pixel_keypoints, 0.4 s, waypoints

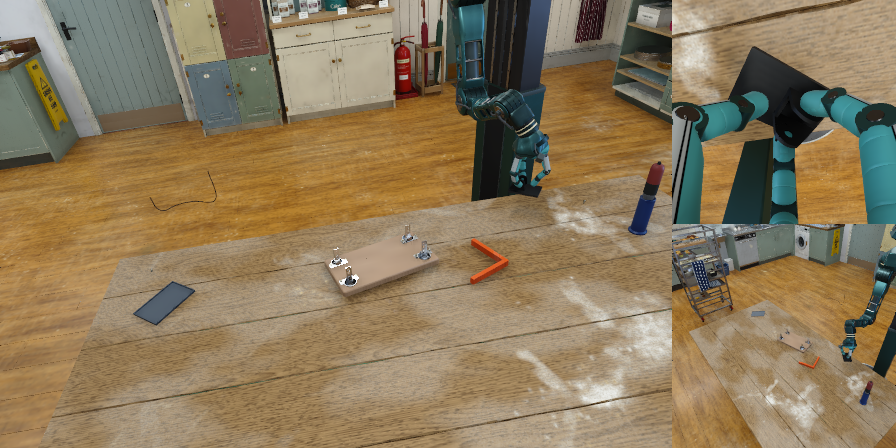R 576 -133 1383, 11 82 56, -83 -23 51, 30, tips 0 -23 152, 20 12 153, -21 12 153. Base. Camera 870, -11 -82 -56

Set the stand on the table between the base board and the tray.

R692379500693435503681432497t500500500i471483481m530483481 B530499467
